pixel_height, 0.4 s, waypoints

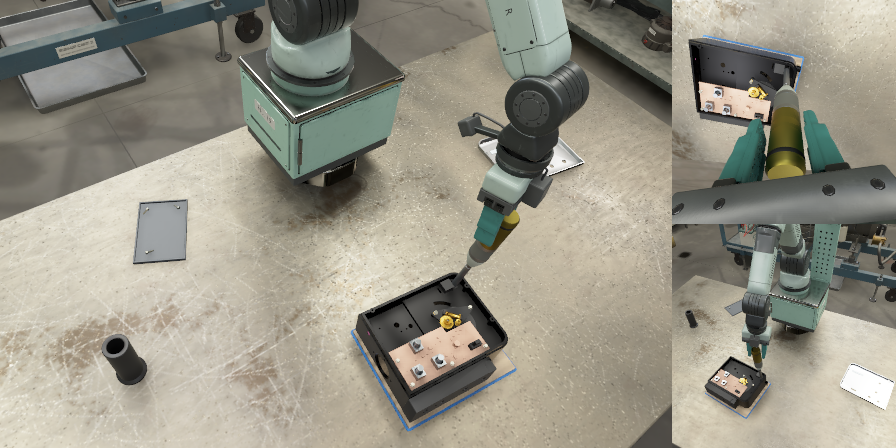R 281 582 450, 3 99 -10, 64 6 76, 42. Camera 829, 6 80 60, 100 -8 0

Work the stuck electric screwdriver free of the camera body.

R492226245502500501500
